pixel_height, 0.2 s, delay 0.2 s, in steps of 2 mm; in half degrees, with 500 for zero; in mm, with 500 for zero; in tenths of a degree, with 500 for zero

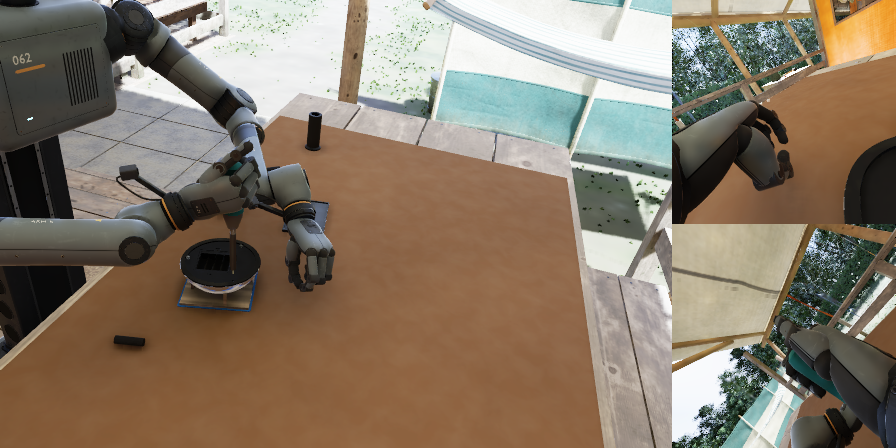R -103 420 826, 43 -30 85, 84 -21 -50, 0, tips 70 94 79, 24 39 85, 6 32 77, -12 28 71. L 5 667 780, -3 88 -48, -59 37 72, 1, tips 17 -34 108, 25 -59 109, 6 -44 75, -13 -40 67. Base. Camera 1478, 6 55 83, 99 -10 0

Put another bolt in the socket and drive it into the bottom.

R249158526500500501500t496501501i500500493m500501492r500501494 L301289406500500500499t500500500i500500500m500500500r500500500 B500500500
